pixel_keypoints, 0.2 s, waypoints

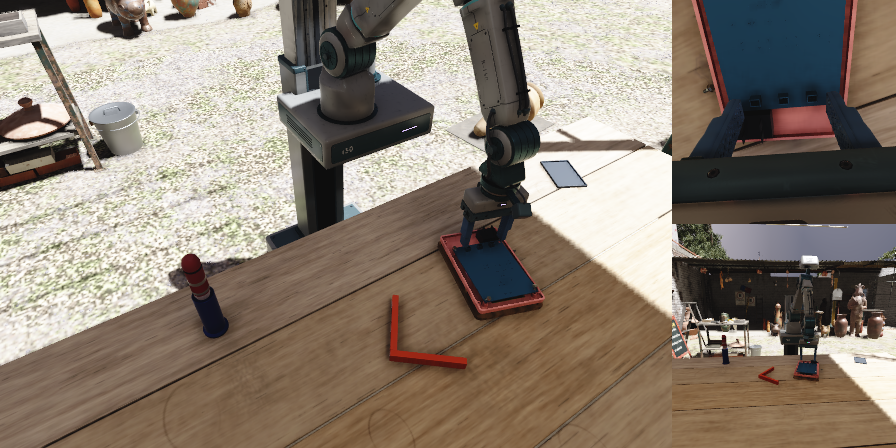R 306 27 855, 3 74 67, -98 17 -14, 72. Base. Camera 688, -2 -72 -69

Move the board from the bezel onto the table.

R658455508
